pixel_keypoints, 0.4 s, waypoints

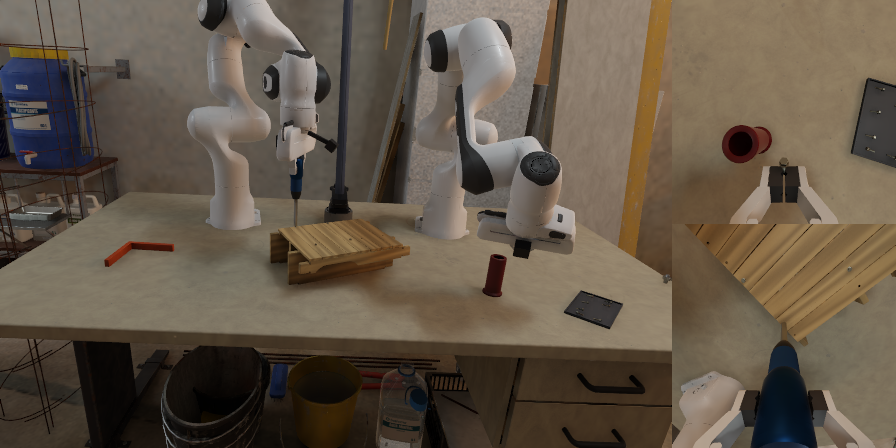R -104 -149 1147, -5 94 34, -25 32 -91, 37. L 434 59 1022, 21 58 78, 91 18 -37, 2. Camera 515, 5 -94 -33

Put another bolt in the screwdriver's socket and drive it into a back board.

R461348502462414498456420506 L687497481664527503658527493
